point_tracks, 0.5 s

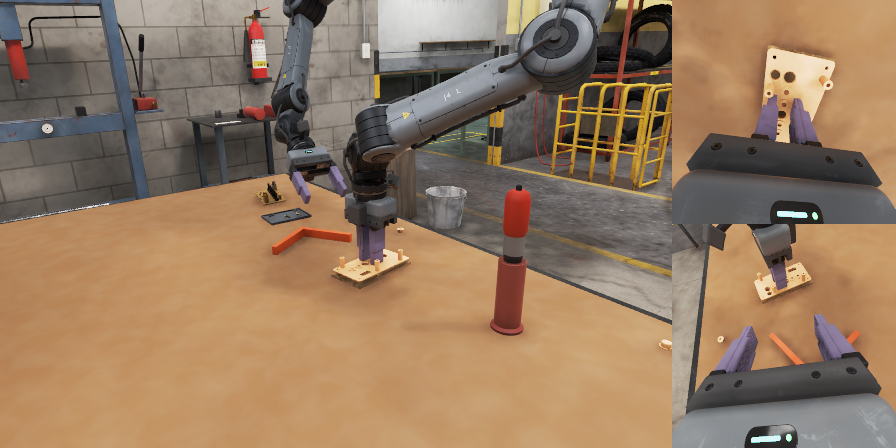R -26 -71 1061, 40 77 -50, -89 19 -42, 80. L 70 63 931, 4 94 33, 68 22 -70, 20. Base. Camera 400, -4 -94 -33
0: (303.9, 155.0, 1.121)
1: (342.9, 188.3, 1.082)
2: (303.1, 195.3, 1.040)
10: (369.0, 196.4, 0.891)
11: (377.6, 257.3, 0.917)
12: (362.8, 251.9, 0.945)
base: (0.000, 0.000, 0.000)

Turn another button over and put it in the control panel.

0: (303.7, 154.9, 1.121)
1: (342.7, 188.3, 1.082)
2: (303.0, 195.3, 1.040)
10: (378.9, 176.5, 0.873)
11: (389.1, 240.2, 0.894)
12: (370.2, 233.2, 0.933)
